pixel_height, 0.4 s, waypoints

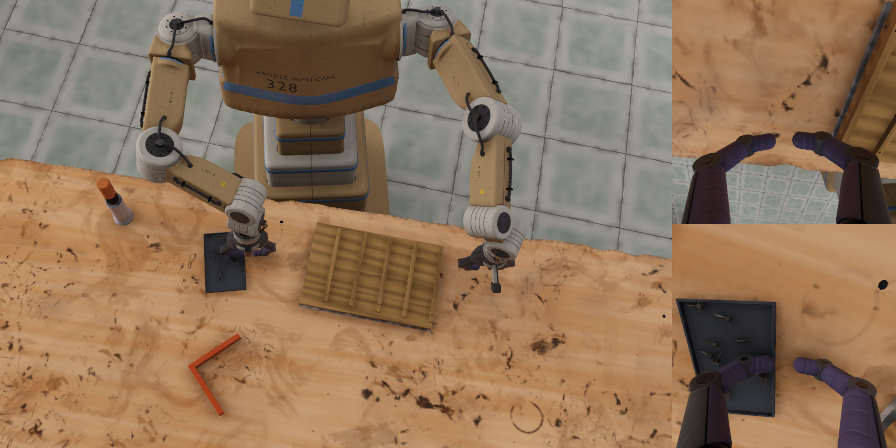R -171 1739 604, -6 100 -1, 99 6 9, 19, tips 0 -18 131, 0 17 131. L 377 1679 556, 0 100 7, -100 0 -2, 17, tips 0 17 130, 0 -16 130. Base. Camera 1742, 2 93 37, 100 -2 0

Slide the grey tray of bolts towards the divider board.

R250253001500500499485t500506497i500501500 L482267063500500500501t500500500i500501500
